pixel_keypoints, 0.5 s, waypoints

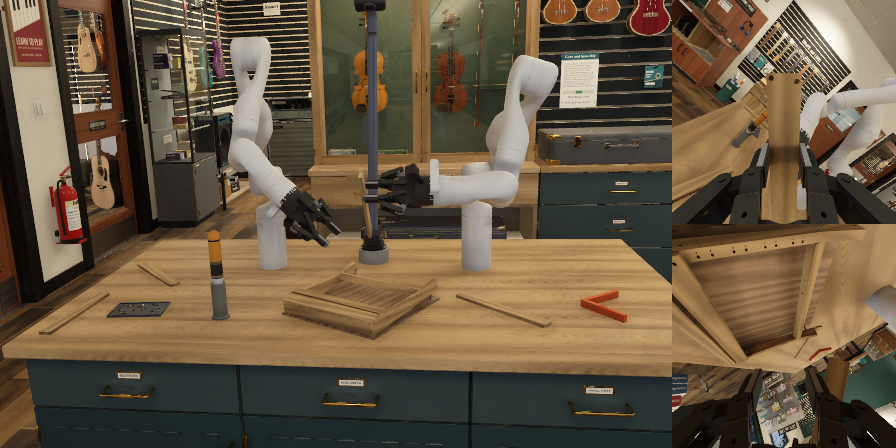R -24 26 1670, 73 68 -1, 54 -58 61, 48. L 90 -79 1539, -99 1 14, 7 -86 50, 31. Camera 633, -4 -97 -24

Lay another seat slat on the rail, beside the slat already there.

R458480509495518506503489503 L584449500536440499535461501
